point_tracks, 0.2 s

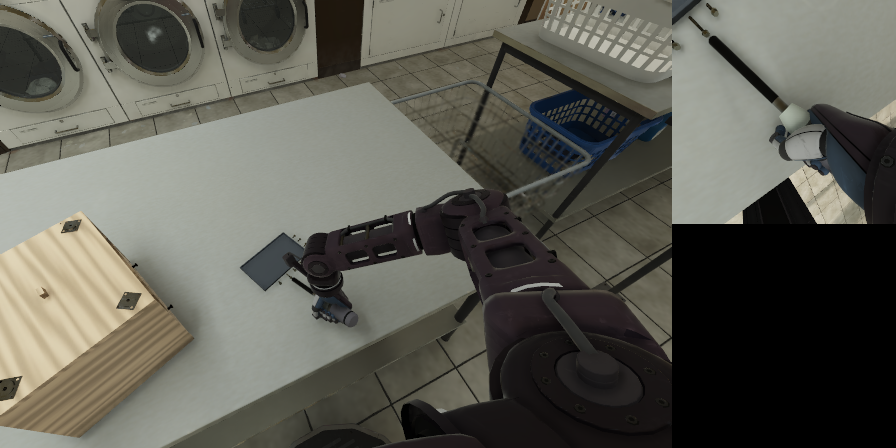R -33 219 687, -32 93 18, 61 5 79, 0, tips 30 53 87, 16 30 60, 5 28 60, -7 25 56, -18 24 55. Base. Head -26 51. Camera 696, 0 -62 -78
0: (337.6, 274.4, 0.665)
1: (316.8, 325.3, 0.679)
2: (322.8, 323.4, 0.695)
3: (0.030, 0.053, 0.087)
4: (0.016, 0.030, 0.060)
5: (0.005, 0.028, 0.060)
6: (-0.007, 0.025, 0.056)
7: (-0.018, 0.024, 0.055)
base: (0.000, 0.000, 0.000)
head: (-0.450, 0.897)

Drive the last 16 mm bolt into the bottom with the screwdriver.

0: (337.2, 275.2, 0.665)
1: (317.1, 325.8, 0.681)
2: (323.1, 323.7, 0.697)
3: (0.029, 0.055, 0.086)
4: (0.018, 0.039, 0.044)
5: (0.005, 0.036, 0.047)
6: (-0.009, 0.036, 0.046)
7: (-0.018, 0.033, 0.038)
head: (-0.448, 0.897)
